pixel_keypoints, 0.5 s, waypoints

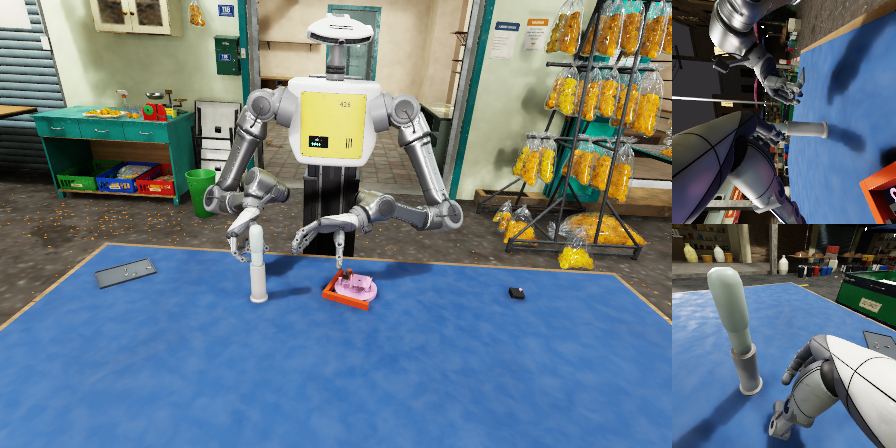R -236 100 1051, 32 94 9, -76 32 -57, 14, tips 16 27 123, 18 67 124, 7 47 80, -11 43 71. L -50 90 981, -34 85 -41, 94 35 -4, 104, tips 9 10 133, 25 -111 135, 6 -112 136, -12 -113 132. Base. Camera 628, 5 -90 -43

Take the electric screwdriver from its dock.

R366491505380551498371553509t501508499i501495499m500500500r500500500 L472489538478541499435526518t500499500i500498500m500500500r500501500 B500500500
